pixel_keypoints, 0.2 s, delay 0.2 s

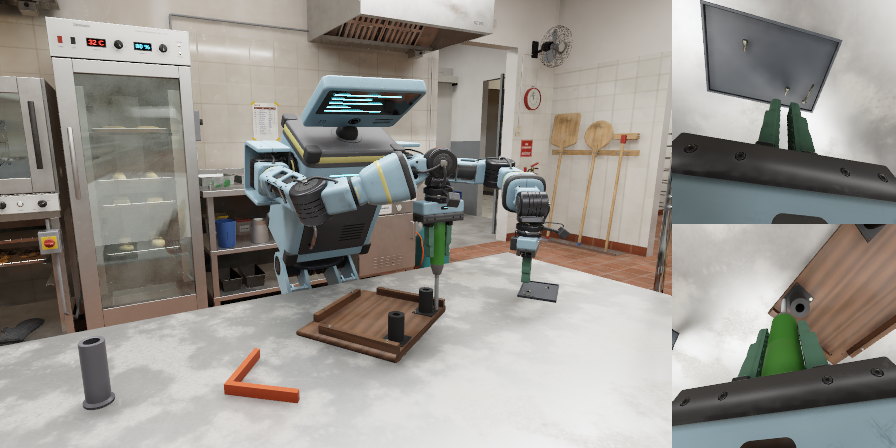R 242 64 1005, 2 98 17, -93 9 -36, 33. L 534 150 1185, 1 98 19, -50 17 -85, 10. Base. Camera 421, -1 -98 -19

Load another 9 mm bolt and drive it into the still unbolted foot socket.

R601467500607540499592542502 L691525502 B500500500
